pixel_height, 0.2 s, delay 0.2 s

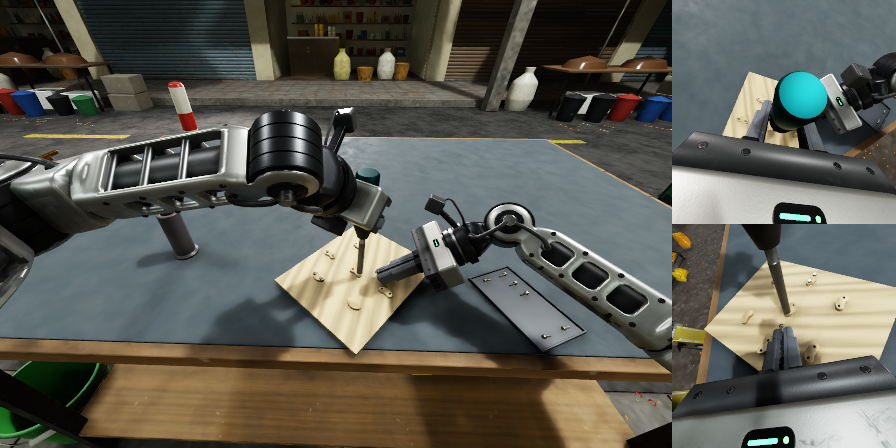R 89 354 313, -82 57 4, 4 0 100, 2. L 48 235 329, 44 70 56, 79 0 -61, 35. Base. Camera 376, 0 61 80, 100 0 0

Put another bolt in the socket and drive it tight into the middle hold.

R384276017500500499503 L366212148500500500465 B500500500
